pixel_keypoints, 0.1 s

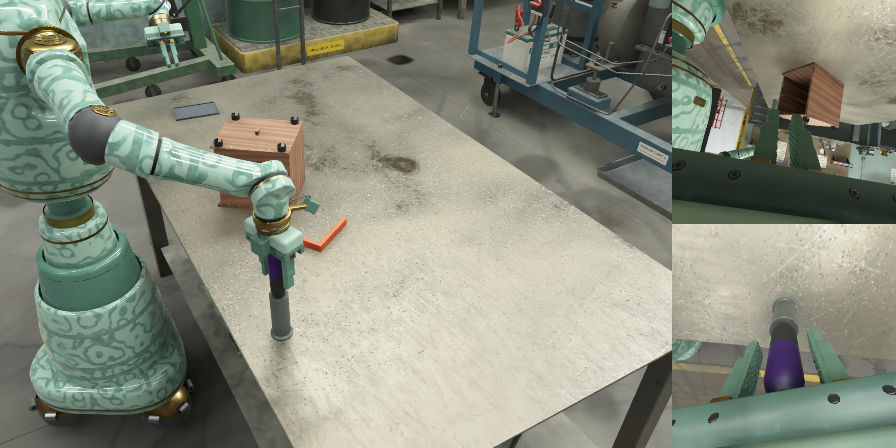R -114 99 1199, 2 80 60, 74 40 -54, 51. L -491 -484 1845, 32 91 -27, 92 -23 31, 13. Base. Camera 1711, -1 -80 -59

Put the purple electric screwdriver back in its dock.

R436501500428561501455587499 L327209500 B500500500
